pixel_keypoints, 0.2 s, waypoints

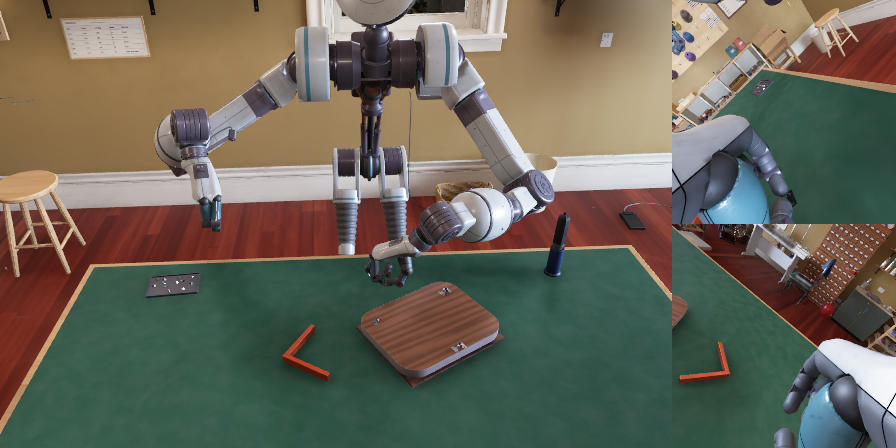R -301 3 1401, 3 84 54, 24 52 -82, 9, tips 24 37 133, 26 79 135, 9 54 93. L 133 167 1528, -8 89 44, 98 16 -15, 0, tips 25 -45 133, 28 -69 136, 8 -56 79. Base. Camera 1795, -3 -85 -53

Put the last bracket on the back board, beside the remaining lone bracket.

R372437500379497498379504502t500500500i500500500m500500500 L553540483550599484543596486t500497499i501504498m500500500 B500500500
